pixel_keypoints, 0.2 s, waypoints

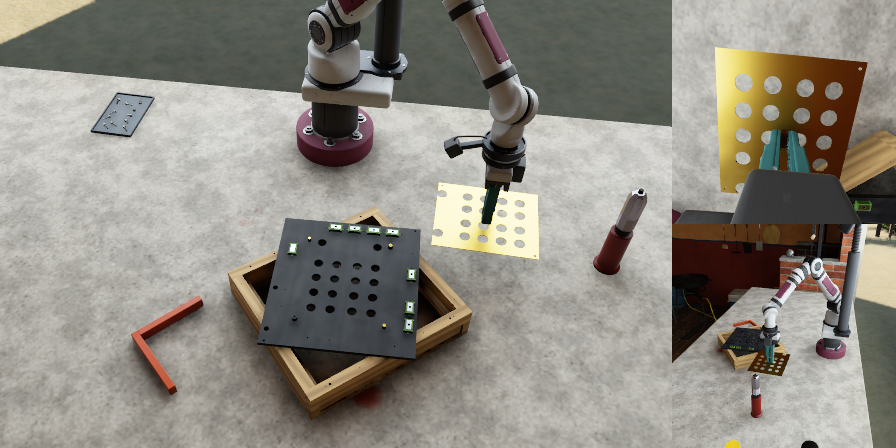R 271 -18 1191, 0 67 74, -19 73 -66, 7. Camera 966, 0 -68 -73

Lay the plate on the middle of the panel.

R641424478632493477629504482
